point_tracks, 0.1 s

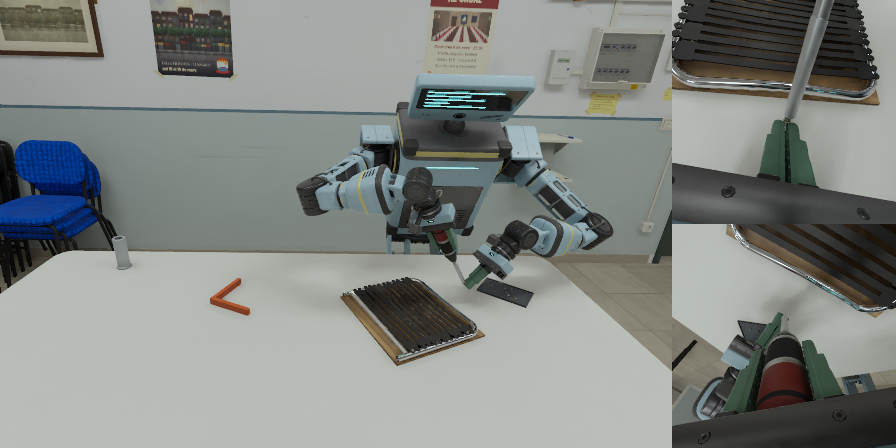R 303 58 1069, 47 75 46, -81 15 57, 37. L 394 178 1149, -71 70 8, -27 -37 89, 2. Base. Camera 654, 2 -92 -38
0: (429.3, 210.8, 1.013)
1: (454.9, 242.8, 1.052)
2: (434.9, 245.3, 1.085)
10: (497.7, 254.8, 1.140)
11: (465.6, 280.9, 1.159)
12: (469.8, 284.6, 1.140)
base: (0.000, 0.000, 0.000)

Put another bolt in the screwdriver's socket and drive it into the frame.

0: (429.3, 211.8, 1.015)
1: (453.2, 243.9, 1.057)
2: (436.8, 245.9, 1.084)
10: (497.8, 254.5, 1.139)
11: (465.8, 280.7, 1.158)
12: (469.7, 284.2, 1.140)
